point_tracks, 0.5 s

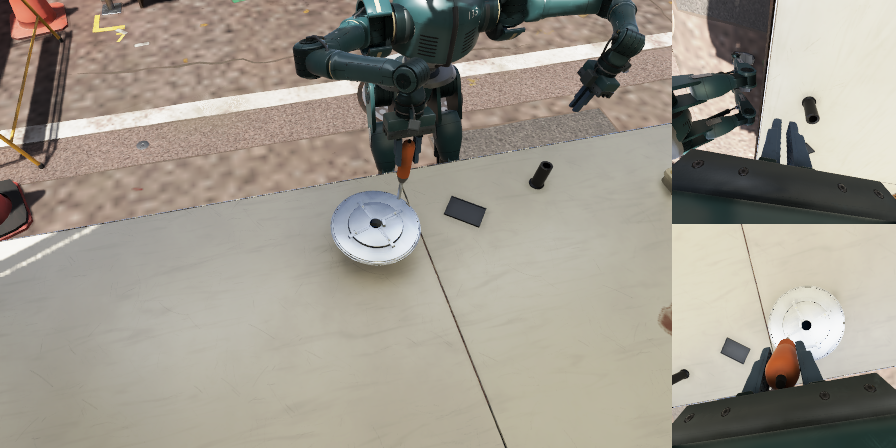R 171 -157 1100, 5 76 65, -98 18 -13, 32. L 715 -353 1356, -25 59 76, 22 81 -55, 9. Base. Camera 1914, 0 -56 -83
0: (408.4, 112.6, 1.022)
1: (416.1, 156.2, 1.103)
2: (395.4, 159.7, 1.097)
10: (603.3, 70.6, 1.264)
11: (577.4, 108.0, 1.348)
12: (572.4, 101.5, 1.364)
base: (0.000, 0.000, 0.000)

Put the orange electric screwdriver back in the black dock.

0: (409.0, 111.9, 1.021)
1: (410.3, 156.7, 1.100)
2: (402.3, 158.0, 1.098)
10: (603.8, 70.6, 1.264)
11: (577.9, 108.1, 1.348)
12: (572.8, 101.5, 1.364)
base: (0.000, 0.052, 0.000)
